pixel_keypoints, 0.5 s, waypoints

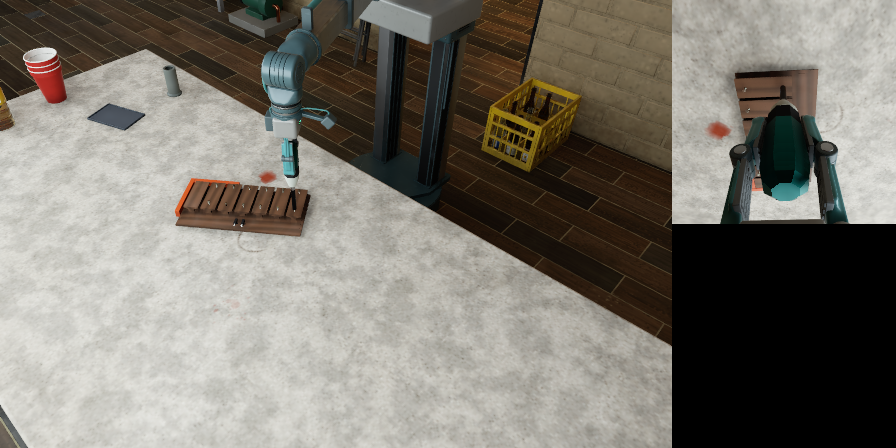R -103 -140 1278, 1 75 66, -13 66 -74, 33. Base. Camera 936, 0 -73 -68

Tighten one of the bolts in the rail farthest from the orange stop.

R452342503456403498453417509
